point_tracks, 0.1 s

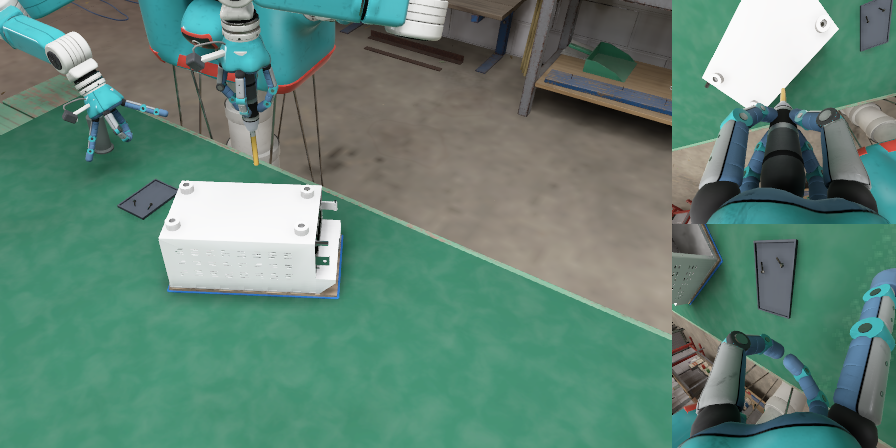R -454 -184 1352, 48 80 36, -18 -31 93, 5, tips 0 -9 111, 96 0 108, 0 9 111, -96 0 108. L -149 -204 1053, 0 75 66, -99 -8 9, 22, tips 0 17 122, 18 0 122, 0 -18 122, -17 0 122. Base. Camera 848, 0 -75 -66
0: (95.6, 91.5, 1.309)
1: (128.4, 140.4, 1.340)
2: (129.9, 138.4, 1.363)
3: (0.000, -0.009, 0.111)
4: (0.096, 0.000, 0.108)
5: (0.000, 0.009, 0.111)
6: (-0.096, 0.000, 0.108)
10: (241.2, 37.3, 0.974)
11: (236.3, 103.2, 1.055)
12: (260.3, 104.6, 1.051)
13: (0.000, 0.017, 0.122)
14: (0.018, 0.000, 0.122)
15: (0.000, -0.018, 0.122)
16: (-0.017, 0.000, 0.122)
base: (0.000, 0.000, 0.000)

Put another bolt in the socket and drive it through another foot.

0: (97.9, 97.5, 1.293)
1: (130.1, 147.3, 1.332)
2: (128.4, 145.8, 1.355)
3: (0.000, -0.010, 0.111)
4: (0.096, 0.000, 0.109)
6: (-0.096, 0.000, 0.109)
10: (260.0, 36.4, 0.976)
11: (257.8, 102.5, 1.056)
12: (273.5, 103.2, 1.054)
13: (0.000, -0.010, 0.104)
14: (-0.018, 0.005, 0.094)
15: (0.000, 0.018, 0.096)
16: (0.019, 0.000, 0.095)
